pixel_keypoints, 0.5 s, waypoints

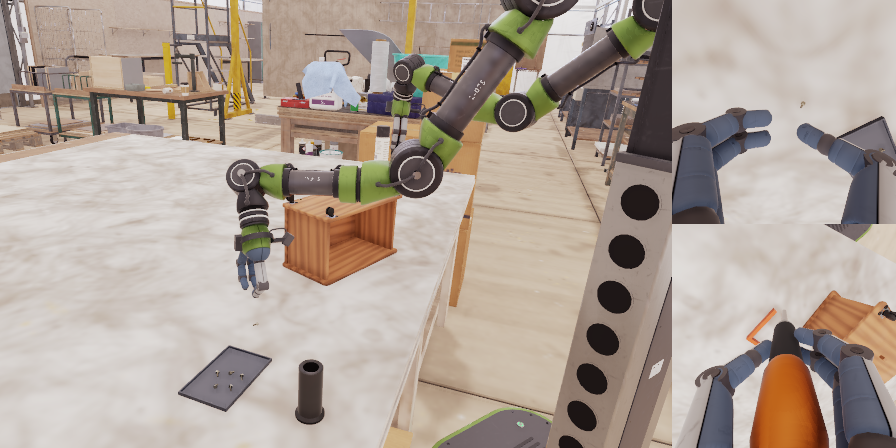R 189 -248 1527, -12 99 12, 3 13 -99, 19, tips 0 -18 145, 12 19 146, -12 16 146. L -175 145 1016, -10 94 34, 43 35 -83, 23, tips 0 21 130, 12 -20 131, -12 -20 131. Base. Camera 565, 4 -93 -35

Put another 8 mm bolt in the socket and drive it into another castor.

R563324500557381495559381505t500520492i500482492m500484493 L414560493421646495410630496t500500500i500499500m500499500 B500500500
